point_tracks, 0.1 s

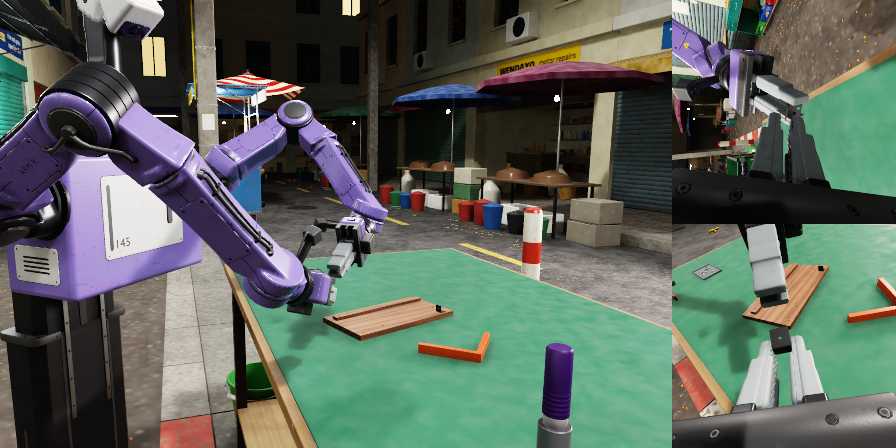R -21 132 964, 36 25 90, 92 8 -38, 17. L 0 87 1012, -35 51 -79, 14 86 49, 10. Base. Camera 1203, 0 -99 -15
0: (296.8, 284.0, 0.856)
1: (315.0, 291.6, 0.971)
2: (332.6, 294.1, 0.957)
10: (354.8, 235.2, 1.106)
11: (336.3, 273.2, 1.019)
12: (334.2, 261.0, 1.005)
base: (0.000, 0.000, 0.000)

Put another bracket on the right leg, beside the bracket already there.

0: (296.8, 284.0, 0.856)
1: (318.9, 292.1, 0.968)
2: (328.6, 293.5, 0.960)
10: (354.4, 235.9, 1.104)
11: (335.9, 274.1, 1.017)
12: (333.8, 261.8, 1.003)
